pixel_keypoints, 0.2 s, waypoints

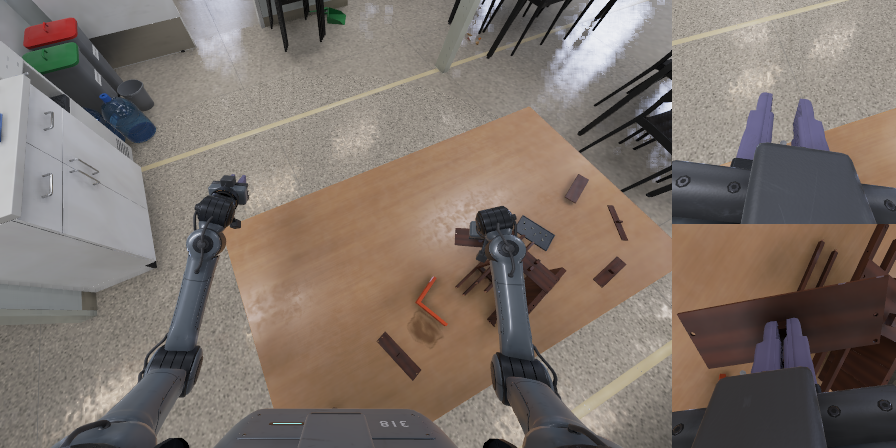R 506 47 768, 44 26 86, 88 5 -47, 7. L -316 -142 726, -11 -54 83, 99 5 16, 22. Base. Head 0 68. Camera 943, 0 -38 -93

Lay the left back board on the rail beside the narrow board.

R670502483659517481664519487 L391457500 B500500500
